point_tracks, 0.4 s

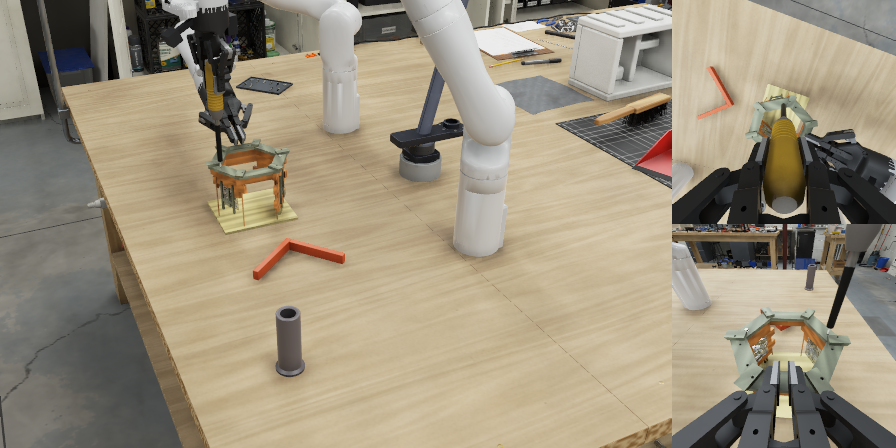R -219 -198 1648, 41 77 -49, -89 23 -39, 8. L -238 -282 1464, -1 86 52, -67 -39 63, 30. Camera 827, 0 -86 -51
0: (216.7, 94.9, 1.707)
1: (240.8, 131.5, 1.654)
2: (228.7, 133.8, 1.643)
10: (207.7, 16.4, 1.402)
11: (205.4, 74.5, 1.480)
12: (219.8, 81.4, 1.448)

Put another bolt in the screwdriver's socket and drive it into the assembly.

0: (216.7, 94.8, 1.707)
1: (241.1, 131.4, 1.654)
2: (228.5, 133.8, 1.643)
10: (208.3, 17.4, 1.403)
11: (210.2, 77.5, 1.472)
12: (216.0, 80.3, 1.459)
